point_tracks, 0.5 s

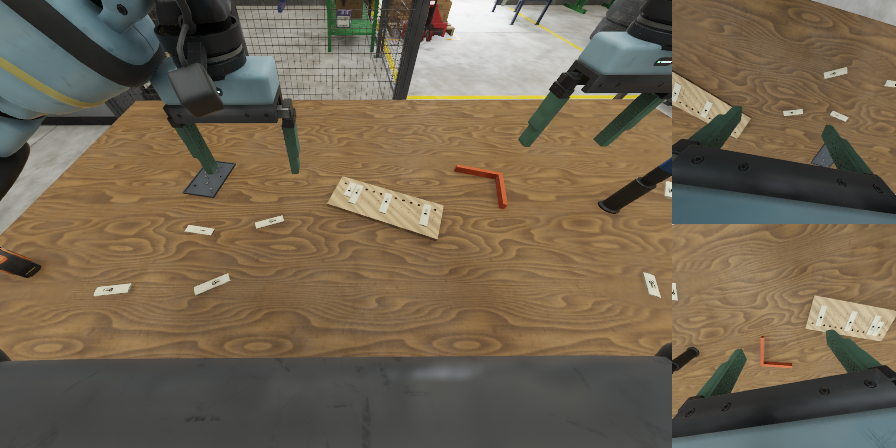R 356 -134 344, 0 57 82, -100 1 0, 110. L -119 -86 317, 0 58 82, -100 0 0, 110. Base. Head 0 55. Camera 1245, 0 -58 -82
0: (659.6, 37.4, 0.245)
1: (609.2, 135.2, 0.344)
2: (524.7, 135.6, 0.343)
10: (212.8, 64.3, 0.218)
11: (204.9, 162.5, 0.317)
12: (296.9, 162.2, 0.317)
base: (0.000, 0.000, 0.000)
head: (-0.006, 0.958)

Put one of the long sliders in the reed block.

10: (190.1, 76.7, 0.219)
11: (189.8, 172.0, 0.315)
12: (278.6, 169.8, 0.319)
head: (-0.002, 0.959)
